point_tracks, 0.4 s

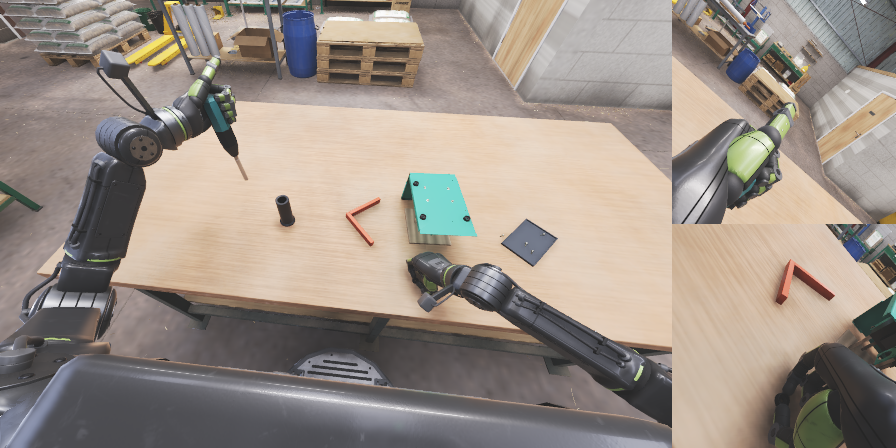R 217 155 633, 0 59 81, -35 -76 55, 3, tips 18 34 106, 18 61 107, 7 45 63, -10 43 56, -22 42 51. L -185 -261 482, 92 -23 32, 38 74 -56, 0, tips 65 -96 80, 22 -36 65, 5 -34 70, -11 -34 72, -28 -40 76. Base. Head 6 54. Camera 1358, 0 -59 -81
0: (429.8, 259.8, 0.536)
1: (417.7, 284.1, 0.627)
2: (413.0, 276.5, 0.640)
3: (0.018, 0.034, 0.106)
4: (0.018, 0.061, 0.107)
5: (0.007, 0.045, 0.063)
6: (-0.010, 0.043, 0.056)
7: (-0.022, 0.042, 0.051)
10: (179.2, 99.9, 0.443)
11: (246.1, 98.5, 0.476)
12: (244.5, 94.3, 0.487)
13: (0.065, -0.096, 0.080)
14: (0.022, -0.036, 0.065)
15: (0.005, -0.034, 0.070)
16: (-0.011, -0.034, 0.072)
17: (-0.028, -0.040, 0.076)
base: (0.000, 0.000, 0.000)
head: (0.099, 0.941)

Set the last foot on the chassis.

0: (435.6, 252.0, 0.507)
1: (421.6, 278.2, 0.598)
2: (417.3, 271.4, 0.609)
3: (0.018, 0.039, 0.104)
4: (0.019, 0.055, 0.104)
6: (-0.011, 0.044, 0.055)
7: (-0.021, 0.042, 0.051)
10: (178.8, 99.1, 0.442)
11: (246.0, 98.3, 0.475)
12: (244.4, 94.1, 0.487)
14: (0.022, -0.037, 0.062)
15: (0.005, -0.036, 0.063)
16: (-0.011, -0.035, 0.067)
17: (-0.028, -0.040, 0.074)
